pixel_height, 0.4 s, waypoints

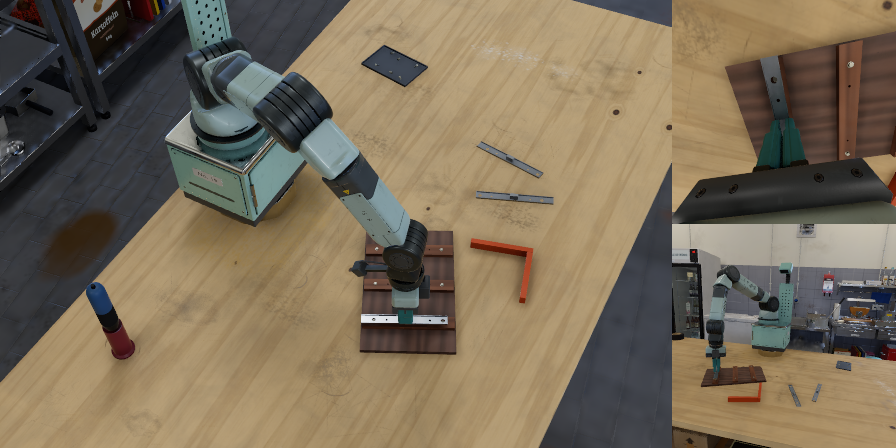R 50 1420 943, 0 100 0, 6 0 100, 7. Camera 1465, -5 77 64, 100 6 0

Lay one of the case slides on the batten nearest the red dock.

R404315039500501500498
